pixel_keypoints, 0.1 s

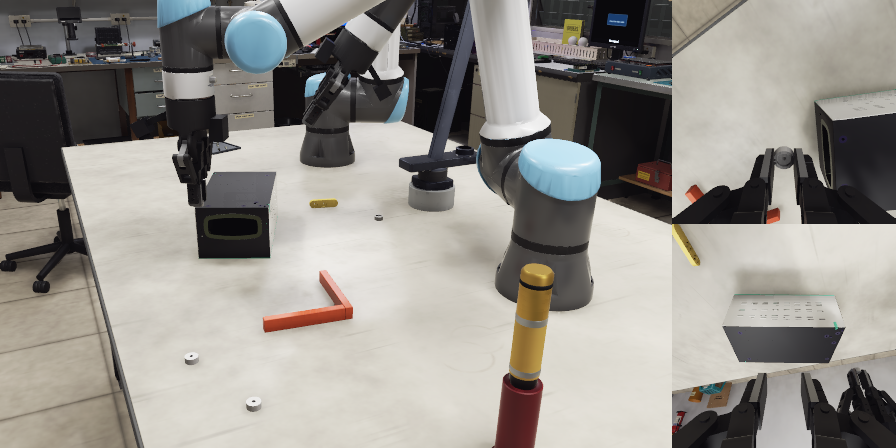R -39 -203 1147, -56 77 30, 2 38 -93, 30. L -224 -57 1030, -1 93 36, 12 -36 93, 17. Camera 471, 1 -93 -36

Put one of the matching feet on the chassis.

L362326536371430527364435542
